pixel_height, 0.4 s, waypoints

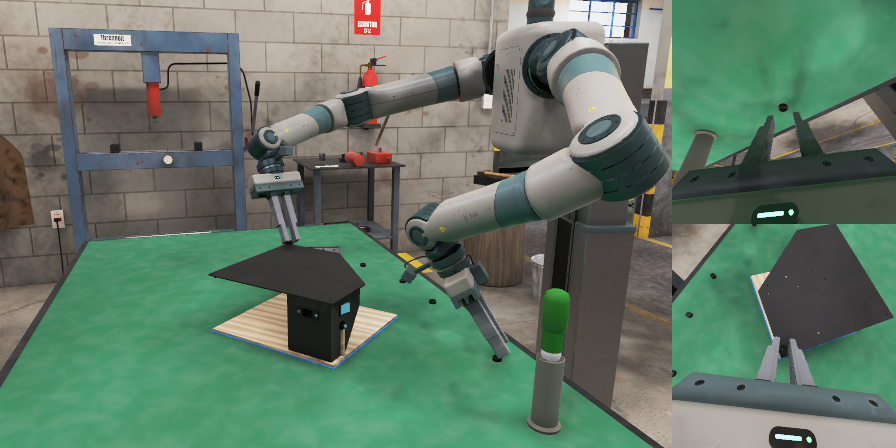R -113 339 1258, 28 84 -46, -85 0 -52, 17. L 306 452 910, 52 84 -12, 24 -1 97, 36. Base. Camera 486, 0 24 97, 100 0 0

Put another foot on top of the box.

R290238142500500500494 L499343034 B500500500
